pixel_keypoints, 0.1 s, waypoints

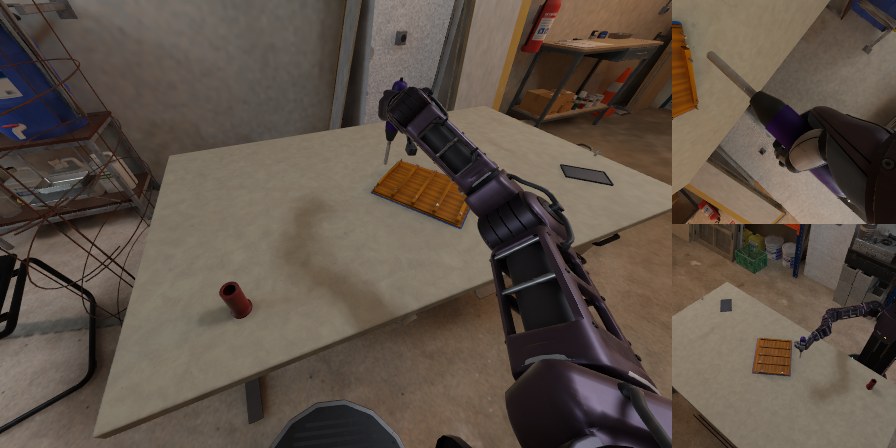R 173 -294 593, 64 -41 65, -77 -30 56, 0, tips 14 40 101, 21 46 102, 4 30 98, -10 42 102, -22 39 89. Base. Head -5 45. Camera 515, 0 -70 -71

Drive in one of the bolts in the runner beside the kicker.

R542335496569330499562329499t501523487i497489495m500499500r500500500l501499499 B504502493 E497499
